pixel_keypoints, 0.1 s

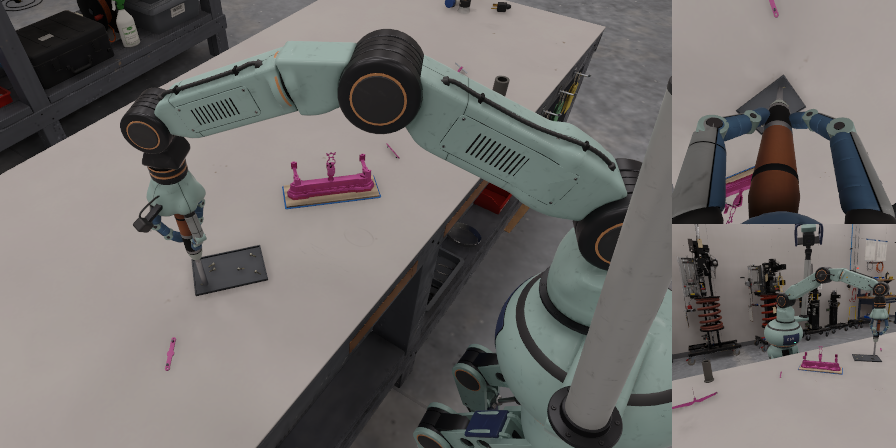R -271 21 927, -1 69 72, -64 -56 53, 22, tips 0 -27 145, 13 7 143, -14 7 143. Base. Camera 836, -1 -69 -73

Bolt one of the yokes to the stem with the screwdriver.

R337443498357521504346512491t500529484i482481483m520479481
